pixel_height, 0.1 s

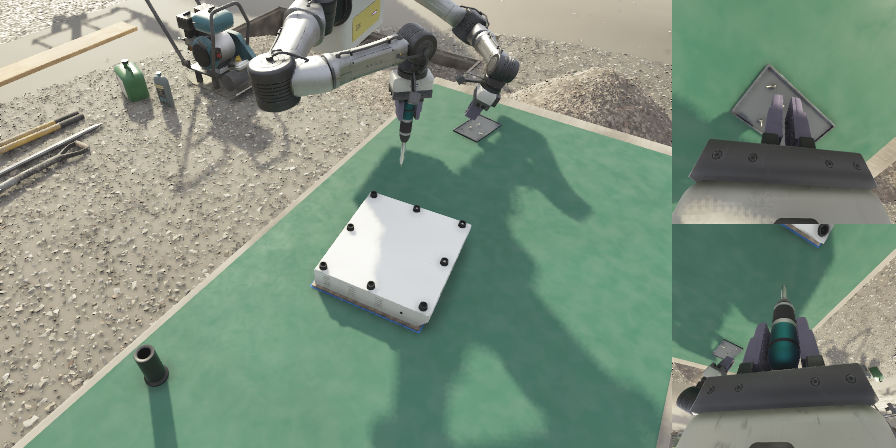R 175 613 1016, 0 100 0, -99 0 -12, 31. L 445 818 1346, -35 94 5, 24 4 97, 8. Base. Camera 878, 0 70 71, 100 1 0

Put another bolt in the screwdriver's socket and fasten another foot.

R397118263499513501469 L470113059498516493501 B500500500
